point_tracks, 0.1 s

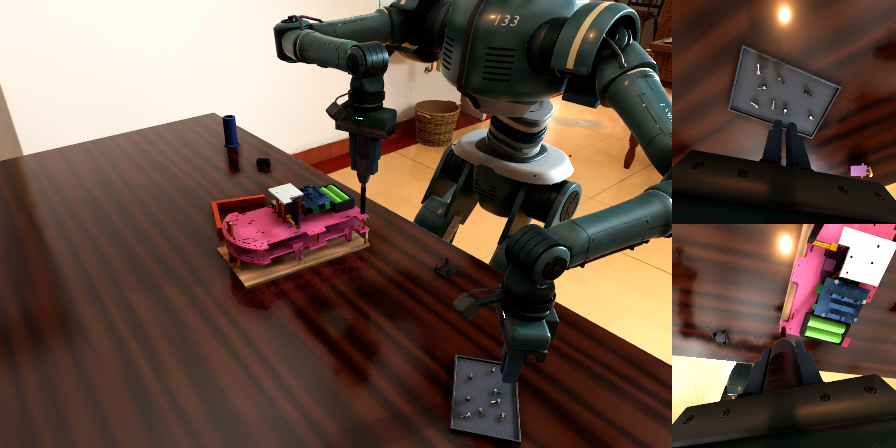R 57 -118 1061, 0 86 51, -85 -27 45, 31. L 256 217 776, 0 86 51, 10 -51 85, 7. Base. Camera 634, 0 -86 -51
0: (365.1, 106.8, 1.000)
1: (374.7, 167.4, 1.049)
2: (352.4, 161.9, 1.072)
10: (523.1, 306.8, 0.715)
11: (506.6, 362.9, 0.788)
12: (510.0, 376.9, 0.764)
base: (0.000, 0.000, 0.000)

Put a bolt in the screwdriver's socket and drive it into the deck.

0: (365.1, 108.3, 1.003)
1: (367.7, 166.9, 1.060)
2: (358.9, 164.7, 1.069)
10: (522.9, 306.9, 0.715)
11: (506.4, 362.8, 0.788)
12: (509.9, 377.4, 0.764)
